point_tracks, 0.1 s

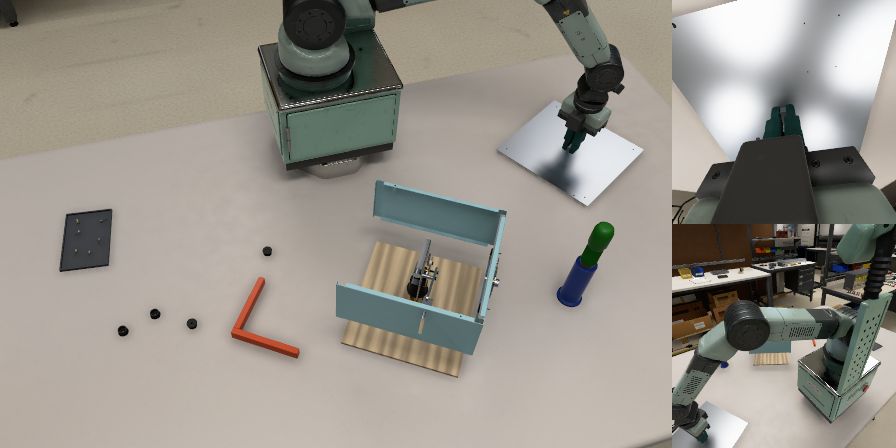R 546 -183 1503, 0 62 79, -70 -56 44, 8. Camera 1085, 0 -62 -78
0: (586.6, 104.5, 1.409)
1: (575.7, 147.0, 1.497)
2: (565.5, 141.0, 1.509)

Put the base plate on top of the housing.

0: (588.5, 99.7, 1.393)
1: (576.1, 142.0, 1.483)
2: (568.4, 137.7, 1.492)
